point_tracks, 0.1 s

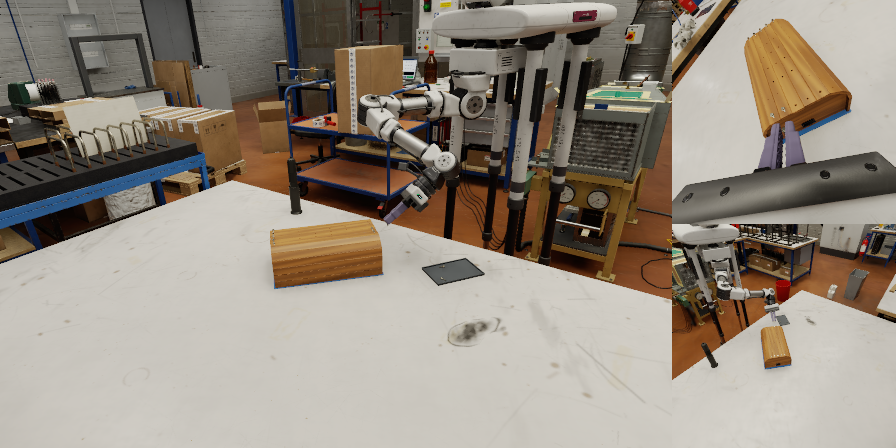R 154 -14 1230, -72 68 16, 3 -19 98, 6. Base. Camera 661, -5 -90 -42
0: (419.0, 189.8, 1.211)
1: (388.4, 219.0, 1.217)
2: (387.6, 217.3, 1.242)
base: (0.000, 0.000, 0.000)

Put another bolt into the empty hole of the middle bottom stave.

0: (414.2, 189.6, 1.222)
1: (380.8, 214.6, 1.226)
2: (379.5, 212.7, 1.245)
